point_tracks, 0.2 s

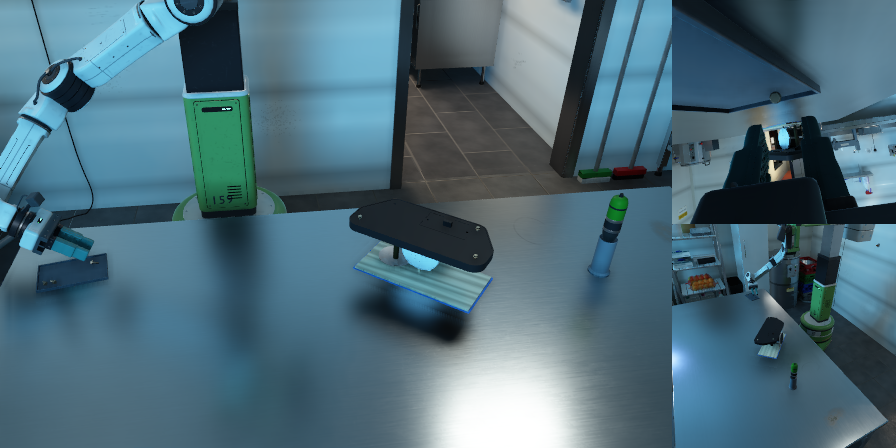R -566 56 1367, 85 42 33, -5 -55 84, 27. Base. Camera 844, 0 -84 -55
0: (29.6, 225.6, 1.327)
1: (80.4, 254.2, 1.347)
2: (86.6, 241.9, 1.386)
base: (0.000, 0.000, 0.000)

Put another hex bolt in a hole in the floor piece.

0: (29.7, 225.5, 1.327)
1: (80.8, 253.4, 1.349)
2: (86.3, 242.4, 1.384)
